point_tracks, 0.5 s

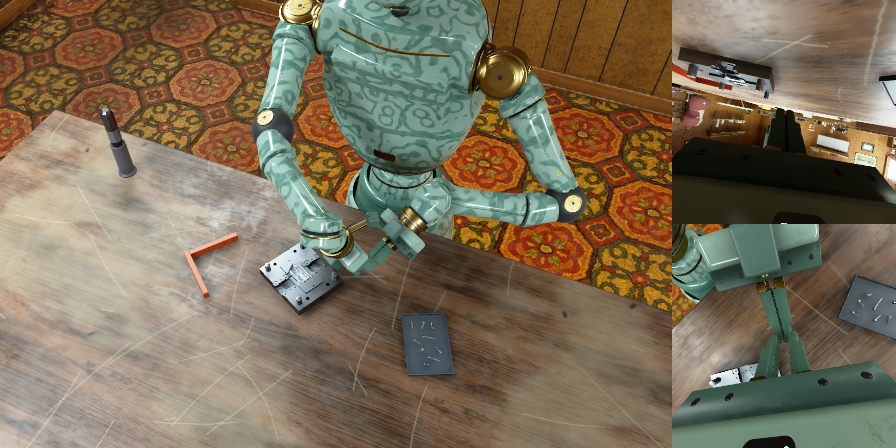R 57 81 1449, 41 33 85, 58 62 -53, 15. L 71 90 1475, -70 71 6, 58 63 -52, 2. Base. Camera 1279, -2 -63 -77
0: (339.1, 243.1, 1.347)
1: (356.8, 255.1, 1.458)
2: (366.4, 265.6, 1.440)
10: (405.9, 225.2, 1.467)
11: (370.1, 267.0, 1.469)
12: (364.1, 260.5, 1.480)
base: (0.000, 0.000, 0.000)

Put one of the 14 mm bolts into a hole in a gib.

0: (340.1, 244.2, 1.352)
1: (357.8, 256.0, 1.463)
2: (367.4, 266.5, 1.445)
10: (405.9, 225.2, 1.467)
11: (369.9, 266.8, 1.469)
12: (364.4, 260.8, 1.480)
